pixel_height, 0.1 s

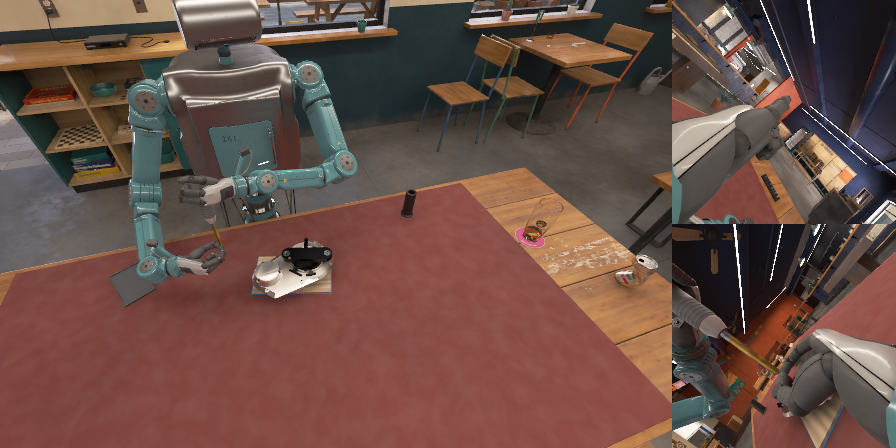R -323 696 600, 73 -19 66, 66 -4 -75, 0, tips 18 41 106, 20 53 107, 7 45 63. L -389 479 598, -99 -15 1, -1 15 99, 0, tips 66 -94 80, 22 -40 74, 5 -41 75. Base. Camera 850, 0 71 70, 100 -1 0

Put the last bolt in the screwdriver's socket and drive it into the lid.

R224245152t501505497i500496497m500500500 L174186372500500499500t498499500i500499494m500499494 B500500500
